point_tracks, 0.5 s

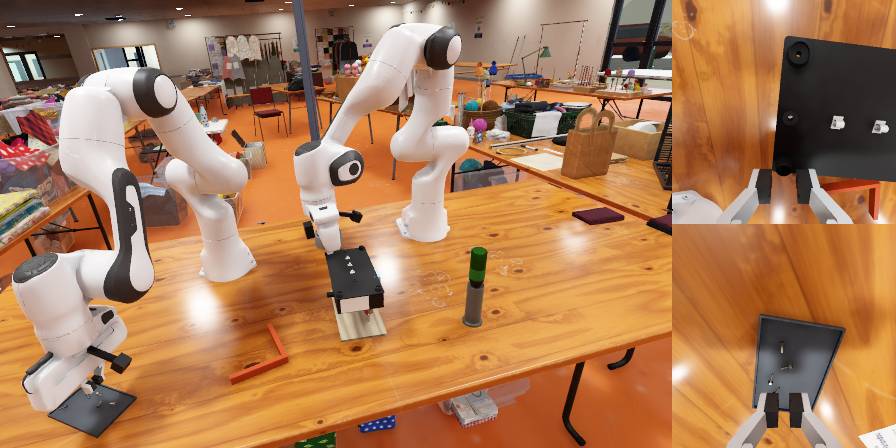R -497 324 764, 8 90 43, -21 44 -87, 9. L -23 61 1027, 16 88 44, 25 40 -88, 20. Camera 651, -7 -90 -43
0: (70.2, 336.2, 0.712)
1: (98.0, 375.6, 0.777)
2: (87.0, 386.9, 0.752)
10: (318.9, 205.9, 0.974)
11: (328.4, 248.6, 1.009)
12: (325.1, 241.9, 1.045)

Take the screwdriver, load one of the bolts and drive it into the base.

0: (82.1, 346.8, 0.723)
1: (108.3, 384.7, 0.788)
2: (97.5, 396.3, 0.762)
10: (337.3, 191.1, 0.930)
11: (352.4, 238.0, 0.954)
12: (335.1, 227.8, 1.016)
